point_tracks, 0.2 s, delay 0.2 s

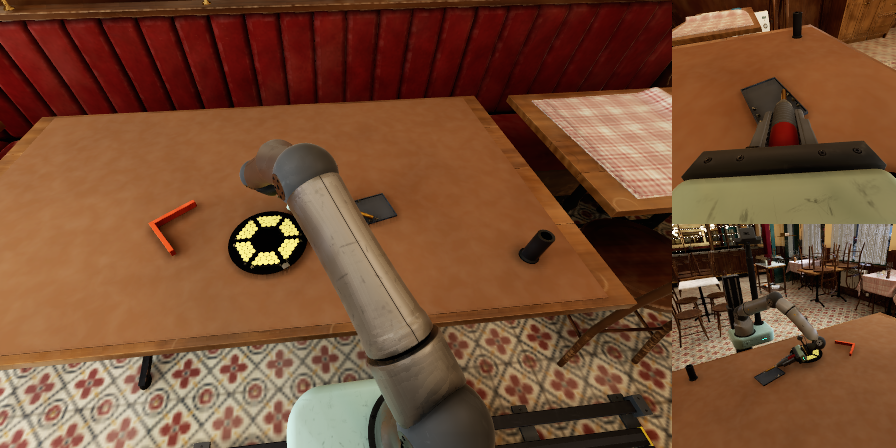R -5 -52 827, 91 33 23, -12 76 -64, 30. Base. Camera 652, 0 -64 -77
0: (291.9, 188.3, 0.800)
1: (334.2, 197.6, 0.843)
2: (332.0, 210.7, 0.811)
base: (0.000, 0.000, 0.000)

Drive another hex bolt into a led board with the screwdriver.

0: (300.1, 187.7, 0.804)
1: (341.2, 200.8, 0.838)
2: (340.4, 206.0, 0.825)
